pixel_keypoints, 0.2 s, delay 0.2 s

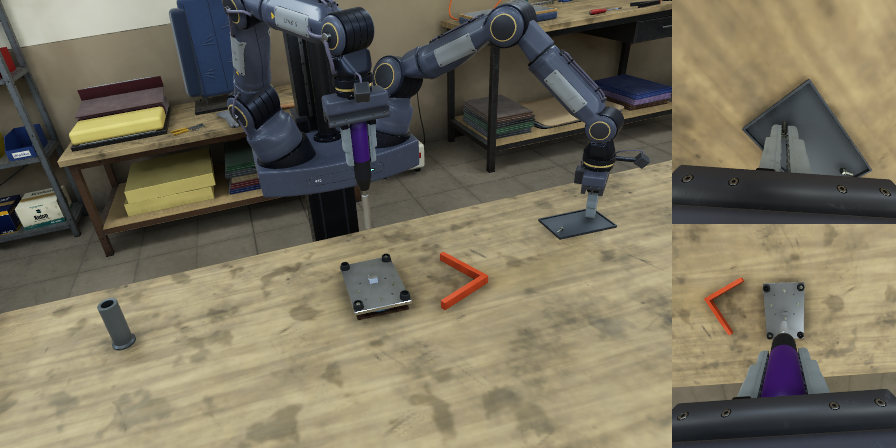R 47 -127 937, 12 86 50, -97 22 -14, 32. L 630 -32 1234, 12 85 50, -52 49 -70, 6. Base. Camera 688, -12 -86 -50

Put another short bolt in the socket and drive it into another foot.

R517303500529396497518399502 L758416502750486500753477504 B500500500
